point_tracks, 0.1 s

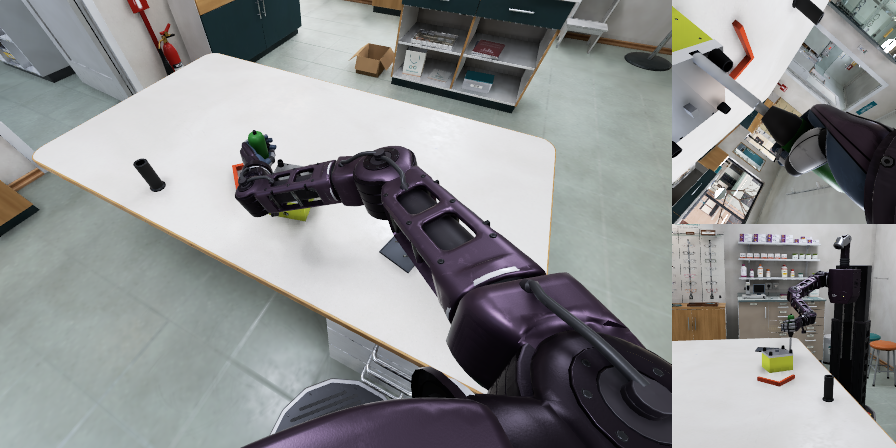R -161 -186 680, 45 -63 63, -90 -31 32, 0, tips 13 36 100, 18 39 104, 5 29 99, -10 38 102, -24 40 91. Base. Head -18 54. Camera 1419, 0 -59 -81
0: (237.7, 173.3, 0.604)
1: (273.4, 149.0, 0.677)
2: (266.8, 147.2, 0.683)
3: (0.013, 0.036, 0.100)
4: (0.018, 0.039, 0.104)
5: (0.005, 0.029, 0.099)
6: (-0.010, 0.038, 0.102)
7: (-0.024, 0.040, 0.091)
base: (0.000, 0.000, 0.000)
head: (-0.316, 0.941)

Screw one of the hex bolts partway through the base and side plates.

0: (237.8, 173.0, 0.604)
1: (273.6, 148.7, 0.676)
2: (266.9, 146.9, 0.682)
3: (0.017, 0.061, 0.087)
4: (0.014, 0.010, 0.082)
5: (0.005, 0.026, 0.097)
6: (-0.010, 0.039, 0.102)
7: (-0.024, 0.038, 0.090)
